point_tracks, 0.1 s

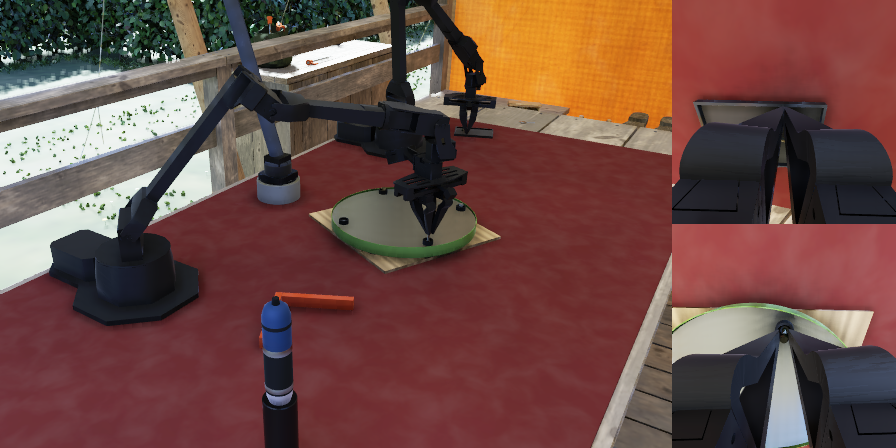R 175 7 1218, 0 91 42, -82 24 -52, 8. L 392 -279 1929, 0 91 43, -96 -12 24, 0. Camera 589, 0 -90 -43
0: (432.0, 166.7, 1.167)
1: (433.4, 224.7, 1.225)
2: (422.3, 228.4, 1.210)
10: (469.7, 90.1, 1.878)
11: (462.6, 129.6, 1.931)
12: (469.4, 130.1, 1.926)

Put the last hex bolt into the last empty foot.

0: (431.9, 167.8, 1.168)
1: (432.3, 226.2, 1.225)
2: (423.1, 229.2, 1.212)
10: (469.7, 90.0, 1.878)
11: (462.6, 129.6, 1.931)
12: (469.4, 130.1, 1.926)
